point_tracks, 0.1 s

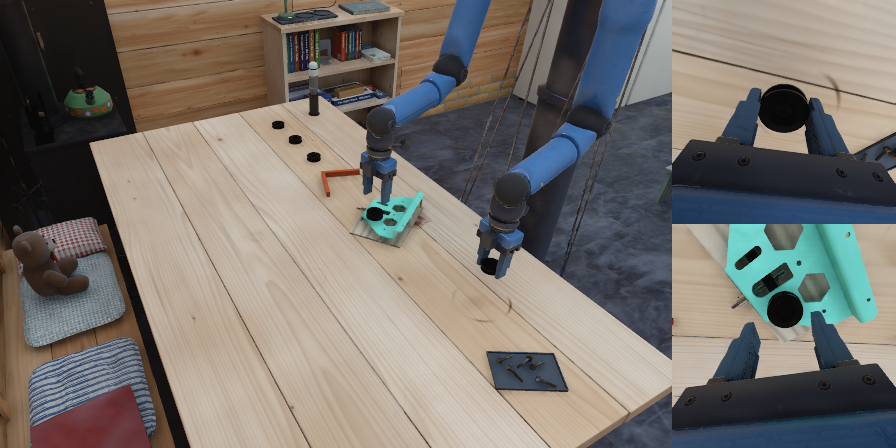R 115 -84 1431, -1 81 59, 68 44 -59, 58. L 382 103 1238, -2 80 59, 53 51 -68, 50. Base. Camera 891, 1 -80 -60
0: (377.8, 156.0, 1.360)
1: (365.7, 187.9, 1.454)
2: (385.5, 198.9, 1.408)
10: (500.8, 226.0, 1.166)
11: (501.1, 273.2, 1.214)
12: (480.2, 257.2, 1.261)
base: (0.000, 0.000, 0.000)

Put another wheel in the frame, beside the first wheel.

0: (377.7, 156.0, 1.360)
1: (365.6, 187.9, 1.454)
2: (385.4, 199.0, 1.408)
10: (497.9, 219.4, 1.170)
11: (495.0, 266.3, 1.219)
12: (481.1, 251.3, 1.264)
